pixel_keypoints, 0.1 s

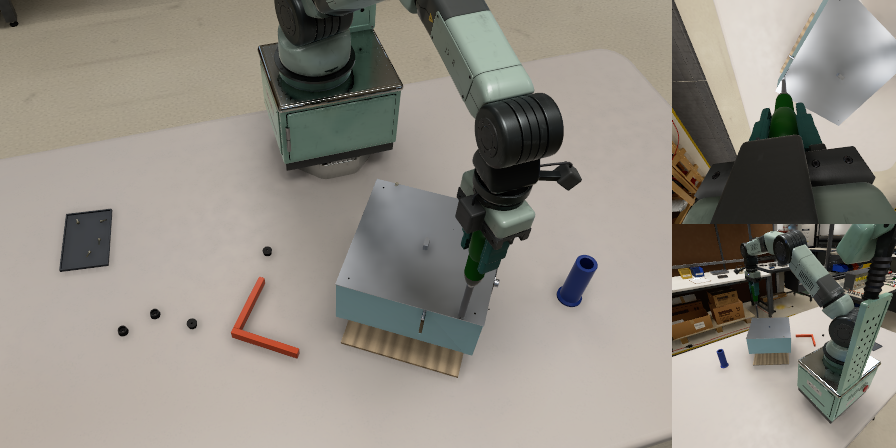R 197 37 883, -1 62 78, -39 -72 57, 34. Camera 1085, 0 -62 -78

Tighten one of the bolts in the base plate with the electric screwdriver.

R659456504645550515637533493
